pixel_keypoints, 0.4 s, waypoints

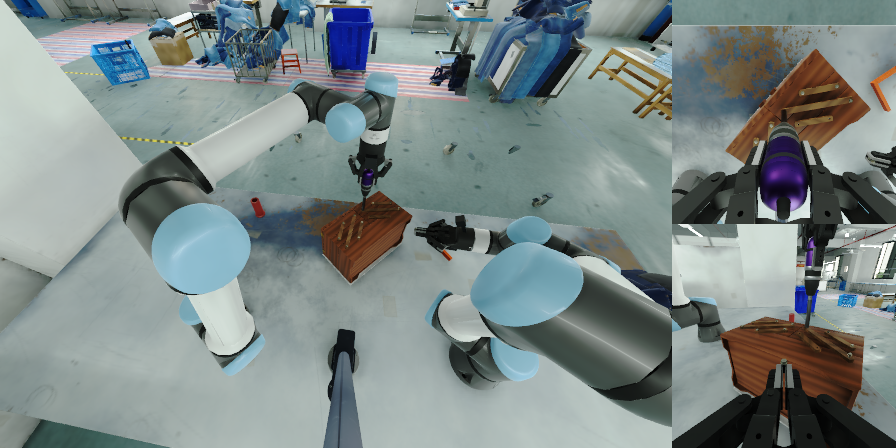R 291 28 759, -94 -15 31, 31 -76 57, 2. L 103 -148 735, -1 61 79, 99 12 -8, 35. Camera 856, 0 -60 -80

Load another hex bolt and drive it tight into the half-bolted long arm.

R618519505579512509580507501 L535385506537434506523432505
